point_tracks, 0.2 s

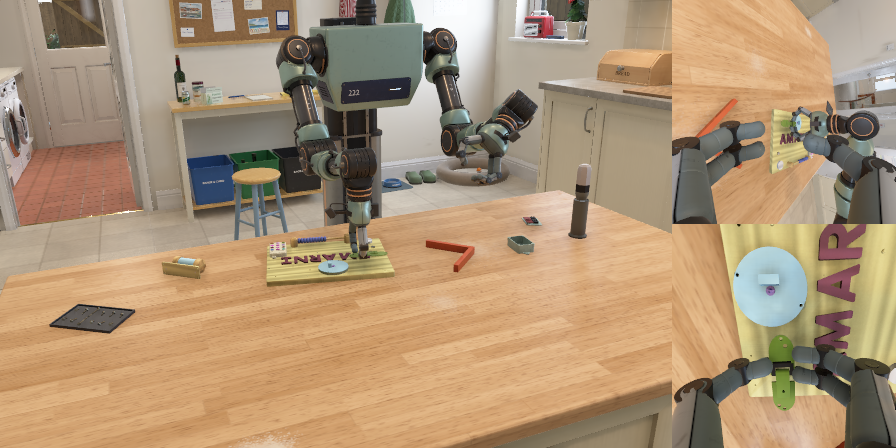R 61 78 1477, 3 94 34, -11 -33 94, 18, tips 0 -20 129, 12 16 131, -12 15 130. L 326 -126 1461, -61 74 -29, -68 -68 -29, 37, tips 0 28 130, 12 -26 131, -12 -26 131. Base. Camera 617, -4 -94 -34
0: (358.5, 208.4, 1.437)
1: (360.7, 257.3, 1.459)
2: (358.3, 251.5, 1.495)
3: (0.000, -0.020, 0.129)
4: (0.012, 0.016, 0.131)
5: (-0.012, 0.015, 0.130)
10: (494.2, 137.6, 1.496)
11: (460.9, 163.5, 1.453)
12: (475.1, 179.7, 1.469)
13: (0.000, 0.028, 0.130)
14: (0.012, -0.026, 0.131)
15: (-0.012, -0.026, 0.131)
base: (0.000, 0.000, 0.000)

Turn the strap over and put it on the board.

0: (354.5, 203.9, 1.428)
1: (355.2, 252.1, 1.458)
2: (355.8, 248.4, 1.480)
3: (0.000, -0.017, 0.128)
4: (0.012, 0.013, 0.130)
5: (-0.012, 0.013, 0.130)
10: (494.1, 137.6, 1.496)
11: (460.8, 163.5, 1.453)
12: (475.1, 179.8, 1.469)
15: (-0.012, -0.027, 0.131)
